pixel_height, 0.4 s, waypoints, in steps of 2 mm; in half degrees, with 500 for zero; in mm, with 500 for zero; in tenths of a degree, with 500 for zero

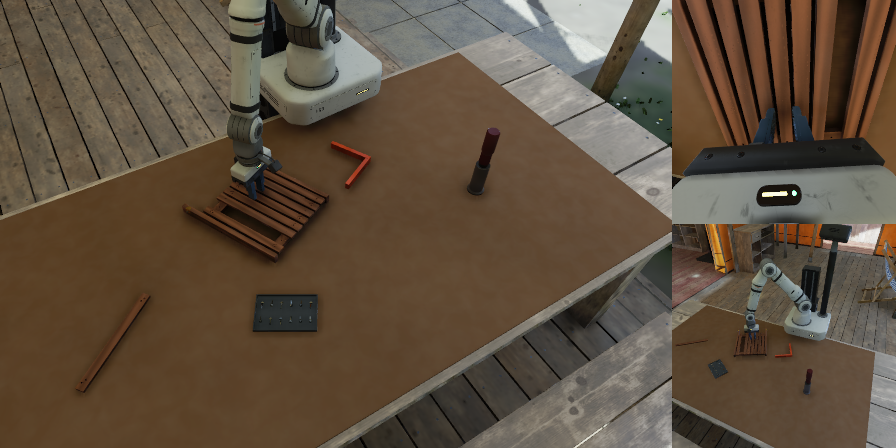R -209 1040 941, 1 100 0, -53 1 -85, 24. Base. Camera 1849, 0 78 62, 100 -1 0

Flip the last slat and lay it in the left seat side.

R253173436500500500500 B500500500
